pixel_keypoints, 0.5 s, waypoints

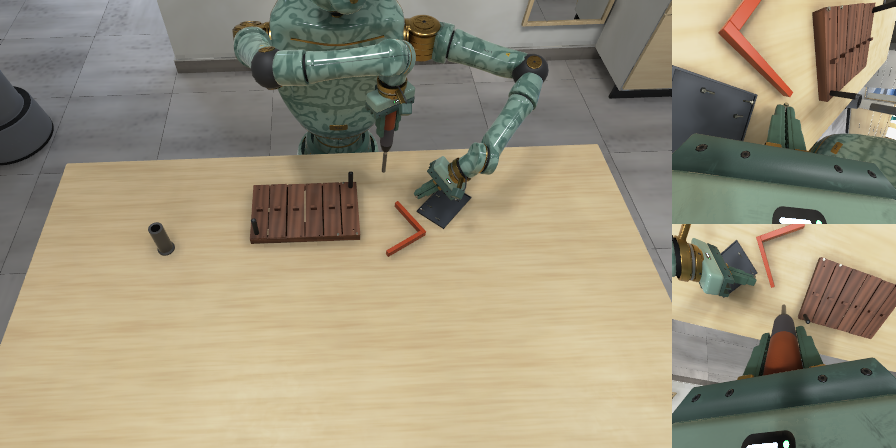R 130 -241 1264, 1 58 81, -85 43 -29, 34. L 240 -88 1435, -68 39 62, -66 -70 -27, 2. Base. Camera 1190, -1 -58 -82

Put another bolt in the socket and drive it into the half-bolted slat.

R554300499554353496547358503 L613427517572439498572446492
